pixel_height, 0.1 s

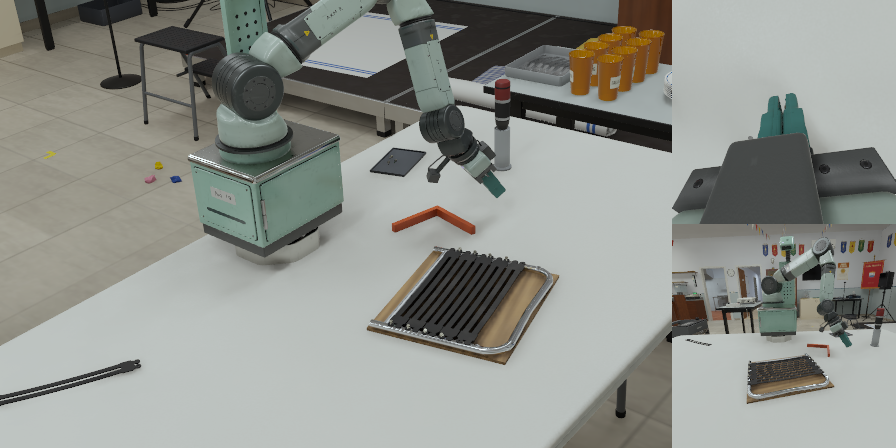R 286 937 1855, 55 82 19, 31 1 -95, 6. Camera 1006, -4 47 88, 100 8 0

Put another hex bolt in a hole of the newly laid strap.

R503198069498525511497
